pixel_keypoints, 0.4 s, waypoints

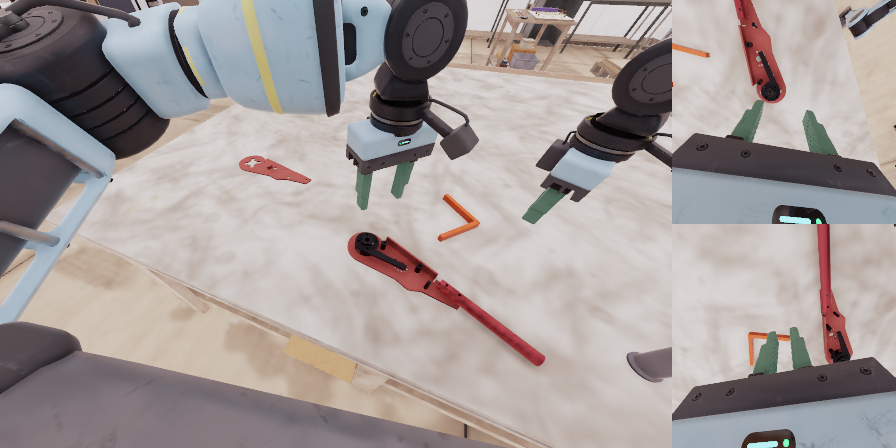R 347 -21 389, -1 65 76, -74 51 -44, 18. L 73 -47 368, -1 65 76, -91 31 -27, 56. Base. Head 10 49. Camera 483, 0 -65 -76

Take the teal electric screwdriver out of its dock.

R757388503700473502693488502 L565322409525454432568437430 B500500500
